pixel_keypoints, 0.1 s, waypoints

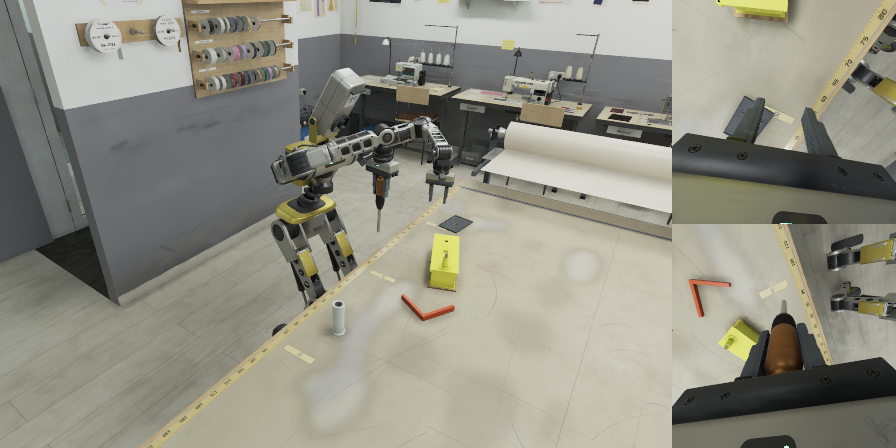R 157 -112 1555, 0 88 48, -68 -35 64, 33. L 432 -104 1873, -1 89 46, -92 -18 34, 48. Base. Camera 982, 1 -88 -48

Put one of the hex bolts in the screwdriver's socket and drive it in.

R545403500545453507541450493 L603422500592460500608464500 B536502567
